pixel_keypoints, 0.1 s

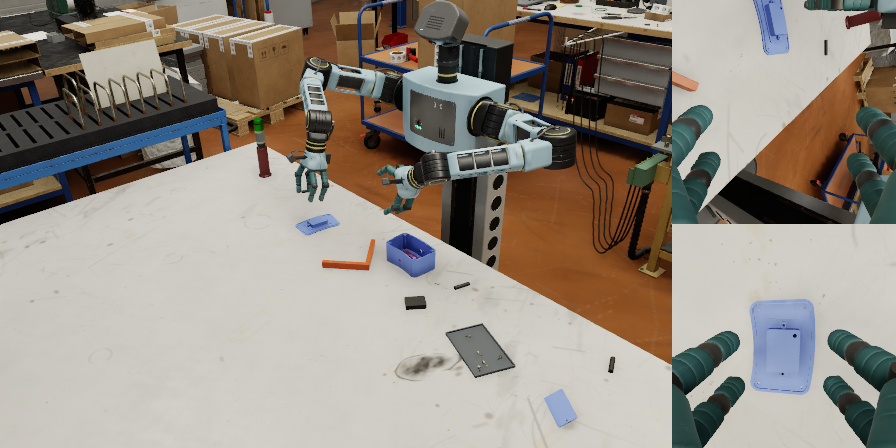R -79 -95 1770, -13 92 38, -51 -39 77, 58, tips 18 -37 131, 19 37 131, -19 37 131, -19 -37 131. L 149 -90 1614, -43 21 88, -15 -98 15, 95, tips 19 56 131, 19 -55 131, -19 -55 131, -19 55 131. Base. Camera 929, -6 -86 -51

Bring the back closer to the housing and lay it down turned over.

R479398498478461501468447497t500500500i500500500m500500500r500500500 L576433500t500500499i500499500m500500500r500500500 B500500500
